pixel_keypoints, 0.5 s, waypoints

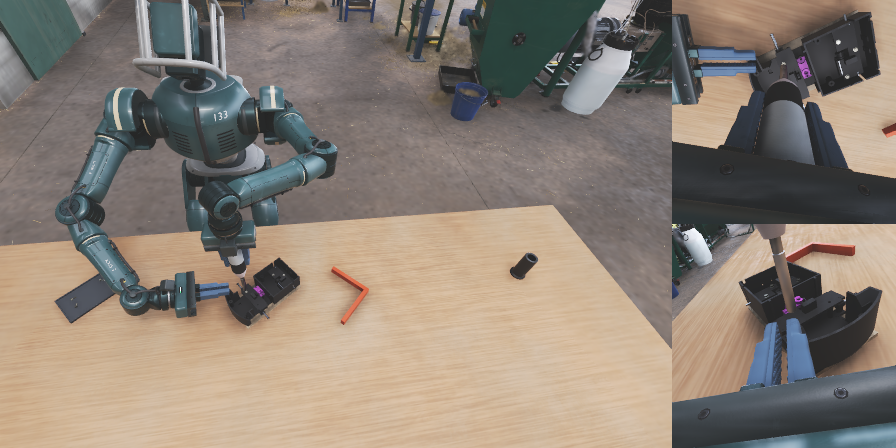R -306 179 877, 92 -6 40, 31 73 -61, 7. L -245 89 789, -6 65 75, 99 -7 14, 37. Base. Camera 863, 6 -65 -75

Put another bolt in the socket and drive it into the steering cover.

R315600466366586481367603476 L379486437395537441386538448
